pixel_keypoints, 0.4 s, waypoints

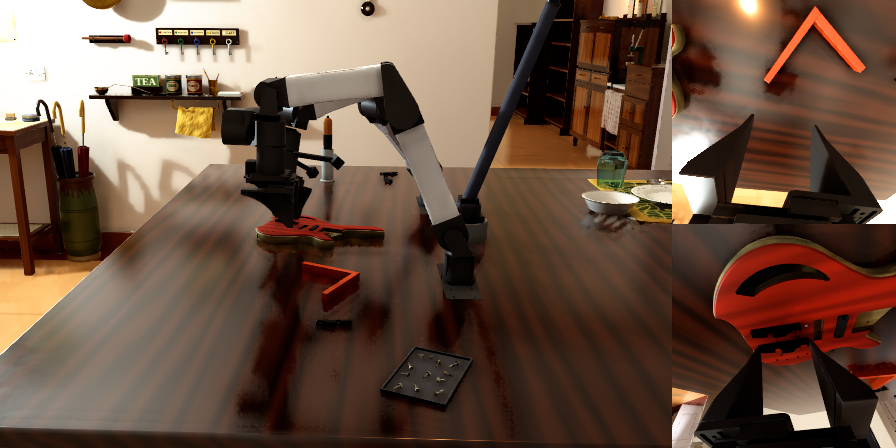R -122 -28 1669, -13 99 -2, 92 11 -36, 63. L -89 -14 1358, -3 96 27, -5 26 -96, 75. Camera 1262, 1 -96 -28

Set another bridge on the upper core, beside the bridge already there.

R456412501436482500464486501 L456401500
